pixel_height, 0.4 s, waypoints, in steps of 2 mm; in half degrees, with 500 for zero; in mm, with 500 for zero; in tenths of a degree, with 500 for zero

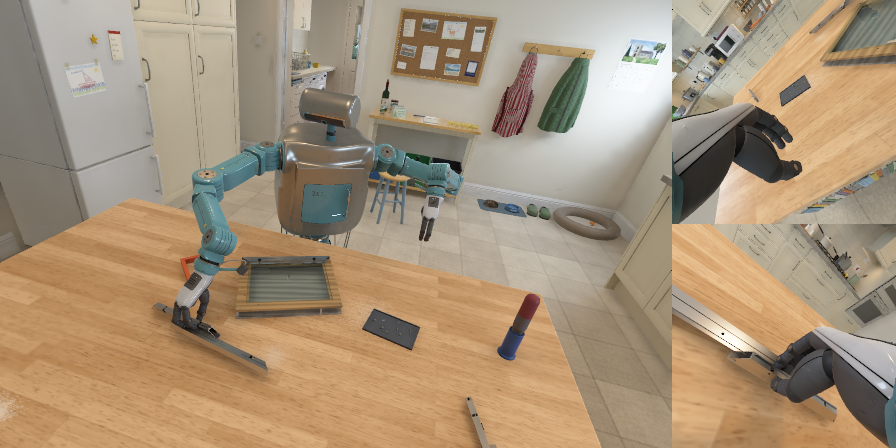R -300 697 668, -1 100 0, -56 -1 -83, 9, tips 15 36 123, 24 57 126, 6 62 123. L 369 589 1045, 0 100 0, 18 0 98, 30, tips 16 -24 124, 24 -69 125, 7 -70 125. Base. Camera 1501, 5 48 87, 99 -10 0

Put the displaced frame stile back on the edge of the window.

R186311402500500500491t503515495i498489496m499496498 L422233456500500500501t500501500i500500500m500499500
